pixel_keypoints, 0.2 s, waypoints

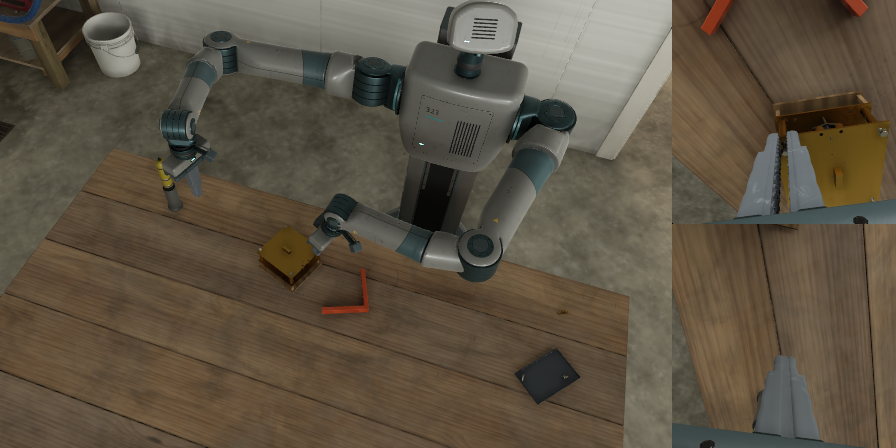R -386 -91 1571, -2 57 82, -59 66 -47, 0. L -49 70 1610, -24 39 89, -64 62 -44, 8. Base. Camera 1468, 2 -57 -82

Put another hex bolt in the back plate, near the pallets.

R353408500365445501358454499 L491512502480538503484531500 B500500500
